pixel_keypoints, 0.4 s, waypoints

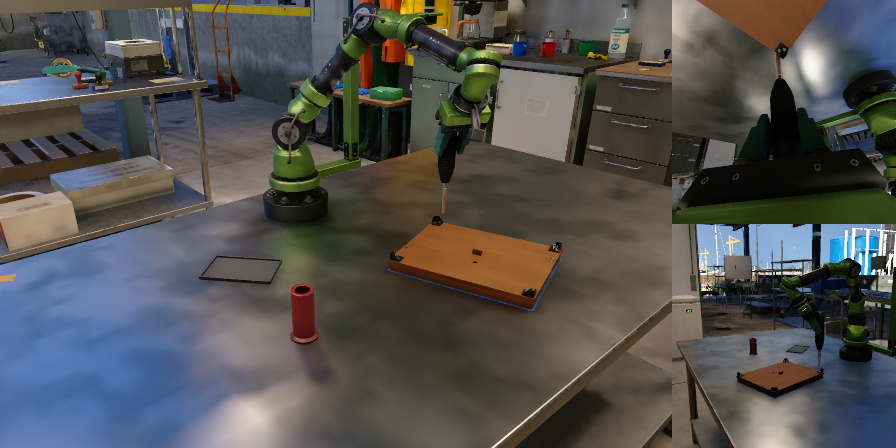R 247 -167 1162, -11 55 83, -97 12 -21, 38. Camera 534, -2 -91 -40

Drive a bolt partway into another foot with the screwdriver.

R647318459652381454628380472
